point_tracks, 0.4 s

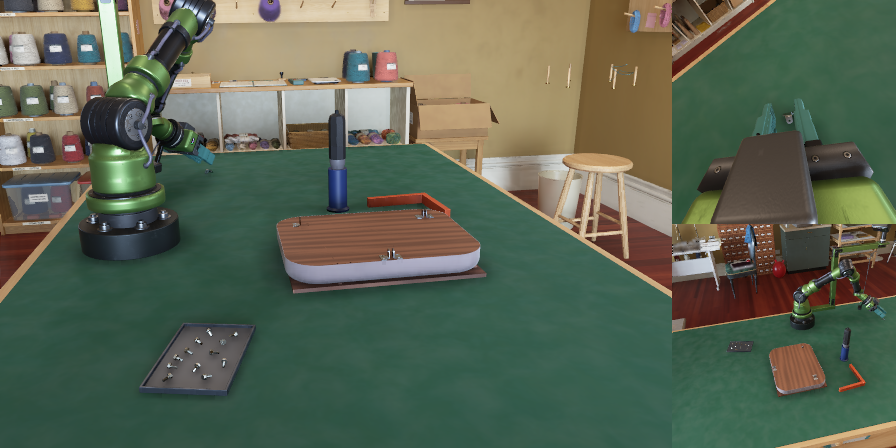R -344 -173 1589, 41 32 85, 87 15 -47, 29. Camera 375, -1 -95 -32
0: (173.7, 136.5, 1.487)
1: (195.9, 155.7, 1.601)
2: (210.3, 157.5, 1.578)

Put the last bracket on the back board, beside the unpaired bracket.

0: (173.6, 136.4, 1.487)
1: (195.9, 155.7, 1.601)
2: (210.2, 157.4, 1.578)
